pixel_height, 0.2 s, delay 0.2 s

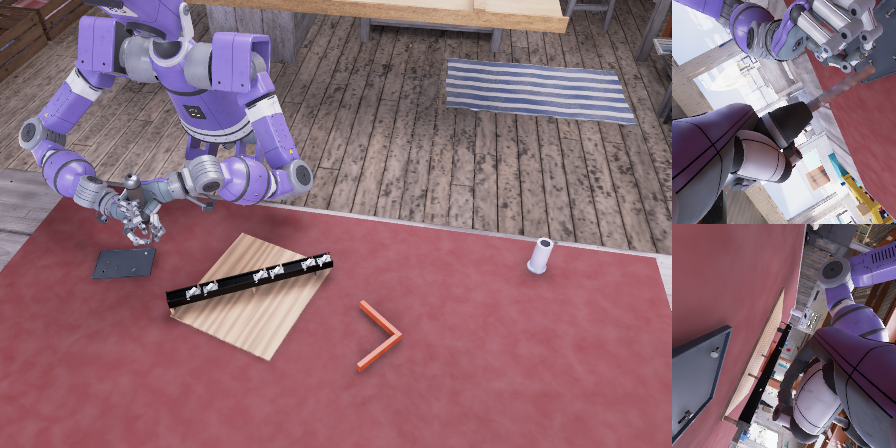R -476 1001 954, 39 26 -89, 92 0 40, 0, tips 18 39 106, 19 52 108, 6 45 64, -10 42 57. L -491 860 886, -55 20 -81, 82 -7 -57, 0, tips 36 -65 102, 20 -36 70, 5 -35 70, -9 -31 65. Base. Camera 1082, 0 70 72, 100 1 0

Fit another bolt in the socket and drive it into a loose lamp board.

R149243081t500504497i500497499m500500500r500500500 L112217220508509502500t497494496i502492486m500493485r499488487
